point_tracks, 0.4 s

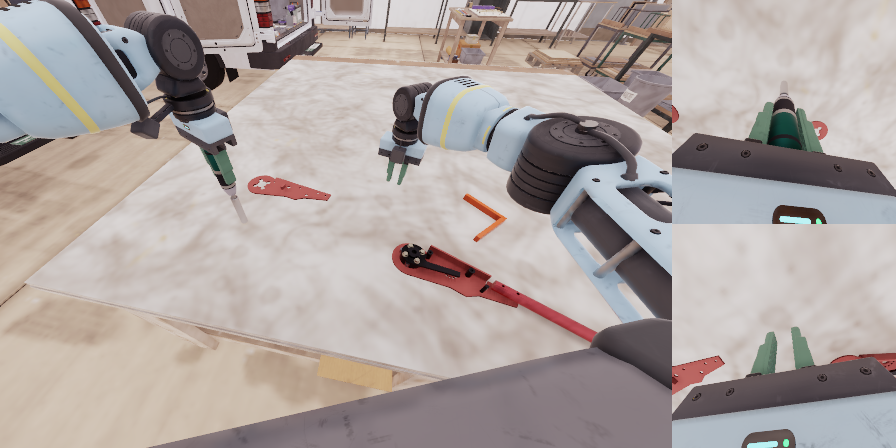R 171 -133 652, 0 65 76, 88 36 -30, 22. L -232 -104 461, 0 66 75, -79 -46 40, 30. Base. Head -10 49. Camera 499, 0 -65 -76
0: (403.6, 138.6, 0.561)
1: (387.0, 175.1, 0.658)
2: (400.8, 179.4, 0.646)
10: (195.3, 112.6, 0.371)
11: (215.5, 168.2, 0.471)
12: (229.9, 177.2, 0.451)
base: (0.000, 0.000, 0.000)
head: (-0.176, 0.857)

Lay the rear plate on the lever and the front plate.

0: (403.5, 138.5, 0.561)
1: (387.0, 175.1, 0.659)
2: (400.8, 179.4, 0.646)
10: (195.3, 112.3, 0.371)
11: (219.7, 170.6, 0.465)
12: (225.4, 174.2, 0.457)
base: (0.028, 0.070, -0.002)
